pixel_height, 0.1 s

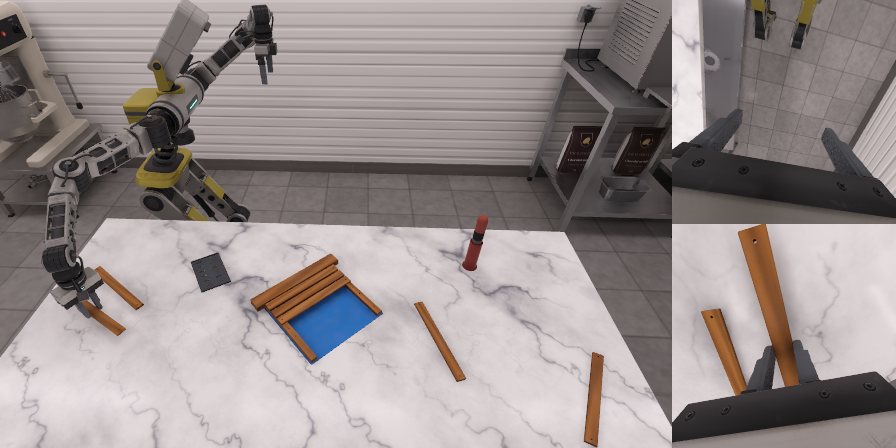R -718 941 723, 0 100 0, -54 0 -84, 26. L -268 569 1534, 0 100 0, 6 0 100, 110. Base. Camera 987, -1 65 76, 100 1 0

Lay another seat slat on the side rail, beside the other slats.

R104304058503479499496 L267074418 B500500500
